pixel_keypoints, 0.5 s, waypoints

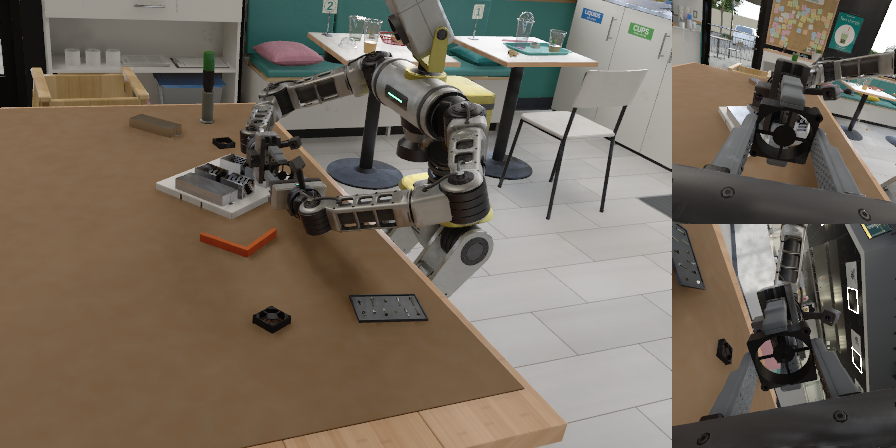R -123 -112 1598, 38 44 -81, 10 -90 -43, 52. L -118 -106 1588, -39 -44 81, 92 -9 39, 52. Base. Camera 818, 11 -89 -44

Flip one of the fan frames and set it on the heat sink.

R427394500443442499445403501 L465462498465426500427429496 B500500500
